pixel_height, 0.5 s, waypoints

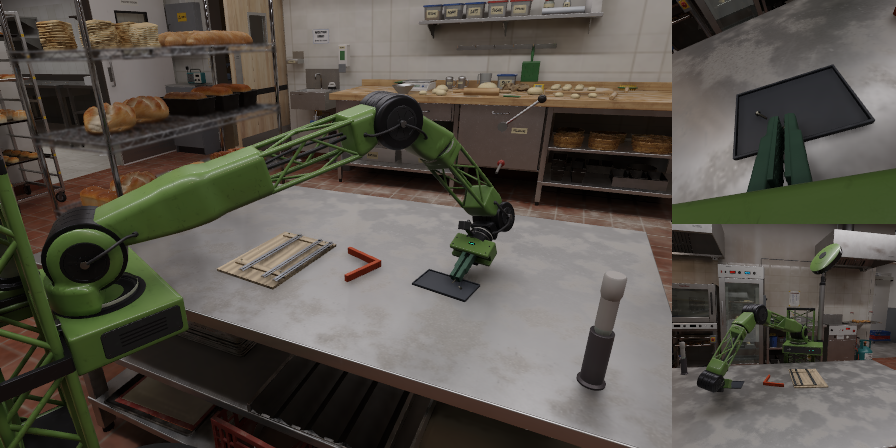R 294 591 1035, -59 48 -65, -74 0 67, 5. Base. Camera 601, -1 38 93, 100 3 0

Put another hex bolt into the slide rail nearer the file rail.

R454275023506494500495 B500500500
